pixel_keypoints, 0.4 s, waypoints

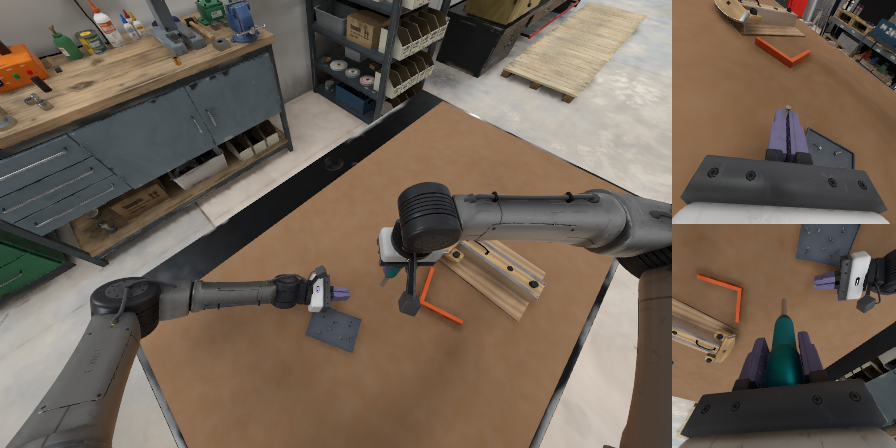R 124 78 457, 0 50 87, -100 1 0, 34. L 25 210 670, 96 13 25, 5 79 -61, 2. Base. Head 0 60. Camera 747, 0 -50 -87

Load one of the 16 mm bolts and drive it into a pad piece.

R542521529536559523526559523 L473595519514600500513593490 B500500500
